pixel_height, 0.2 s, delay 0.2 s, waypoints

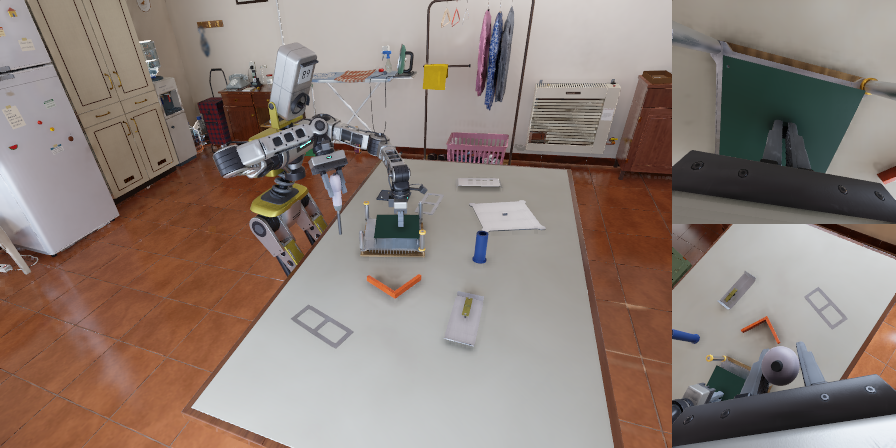R -47 546 1099, 23 82 -52, -91 0 -42, 35. L 177 797 1284, 0 100 0, -15 0 -99, 7. Base. Camera 873, -5 52 85, 100 9 0

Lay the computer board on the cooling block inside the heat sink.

R336190328500500500480 L400223073500500501493 B500500500
